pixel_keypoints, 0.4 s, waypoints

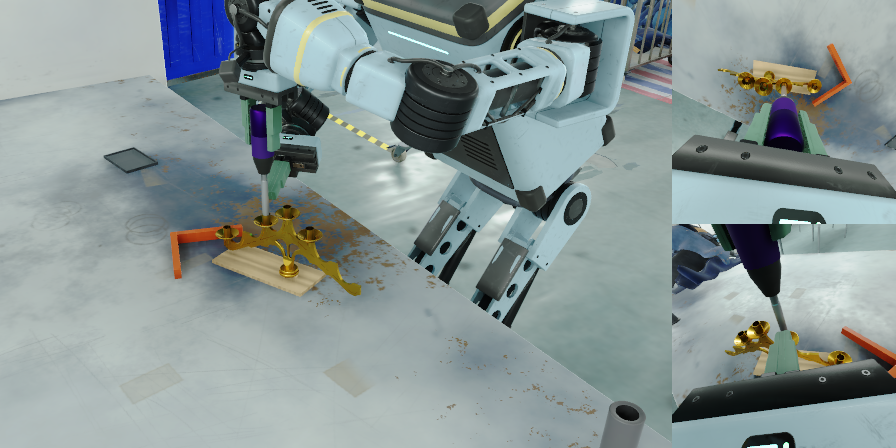R -108 -57 1236, -24 74 -63, -97 -13 22, 0. L -116 -134 1154, -1 88 48, -80 -30 53, 36. Base. Camera 1442, 1 -88 -48

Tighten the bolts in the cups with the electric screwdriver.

R455378500 L423262500421371492430376509 B500500500
